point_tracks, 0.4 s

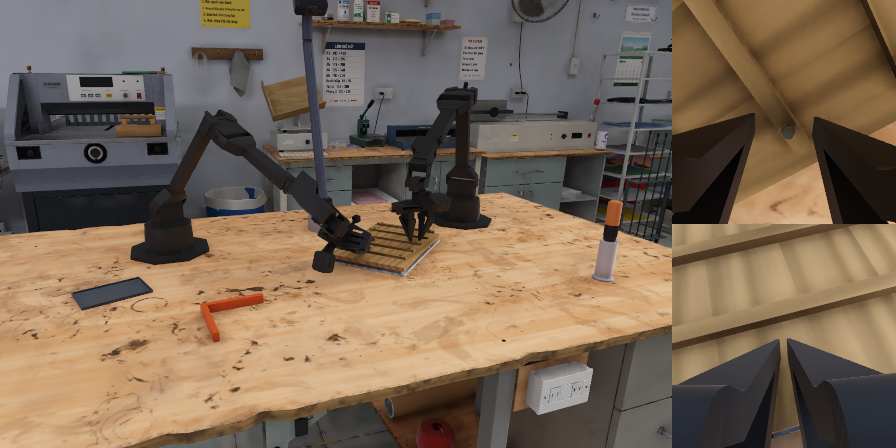R 67 72 1256, 48 48 74, 76 19 -62, 4. L 221 37 1346, -1 96 29, 90 -12 43, 28. Camera 1230, 1 -96 -29
0: (339.1, 229.0, 1.168)
1: (357.4, 249.7, 1.264)
2: (364.6, 251.8, 1.249)
10: (417.2, 194.1, 1.312)
11: (421.9, 235.1, 1.357)
12: (407.6, 237.4, 1.336)

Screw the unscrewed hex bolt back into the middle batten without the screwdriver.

0: (339.1, 229.0, 1.168)
1: (357.4, 249.7, 1.263)
2: (364.6, 251.8, 1.249)
10: (417.2, 194.1, 1.312)
11: (415.9, 234.1, 1.365)
12: (413.6, 238.5, 1.328)
